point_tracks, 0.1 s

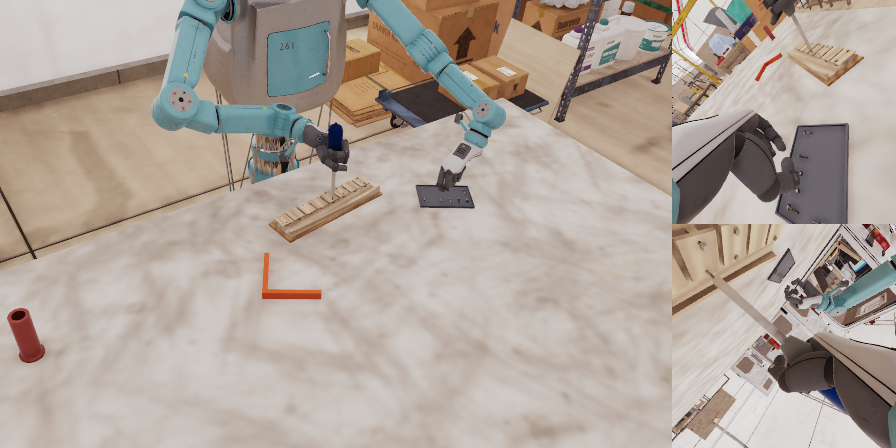R 11 -141 1563, 27 66 -70, 96 -12 25, 0, tips 37 63 103, 19 34 73, 6 33 72. L 300 -94 1732, -6 76 64, 67 -45 60, 5, tips 18 -32 106, 18 -61 108, 7 -44 74. Base. Camera 1060, 6 -77 -64
0: (326.8, 136.3, 1.647)
1: (335.6, 164.8, 1.560)
2: (343.5, 164.0, 1.565)
3: (0.037, 0.063, 0.103)
4: (0.019, 0.034, 0.073)
5: (0.006, 0.033, 0.072)
10: (455.5, 150.5, 1.655)
11: (449.9, 186.1, 1.740)
12: (444.6, 190.0, 1.725)
13: (0.018, -0.032, 0.106)
14: (0.018, -0.061, 0.108)
15: (0.007, -0.044, 0.074)
base: (0.000, 0.000, 0.000)

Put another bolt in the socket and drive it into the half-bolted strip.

0: (326.8, 135.8, 1.646)
1: (335.6, 164.6, 1.560)
2: (343.5, 163.8, 1.565)
3: (0.035, 0.066, 0.102)
4: (0.022, 0.047, 0.055)
5: (0.006, 0.044, 0.057)
10: (455.5, 150.6, 1.655)
11: (449.9, 186.1, 1.740)
12: (444.6, 190.0, 1.725)
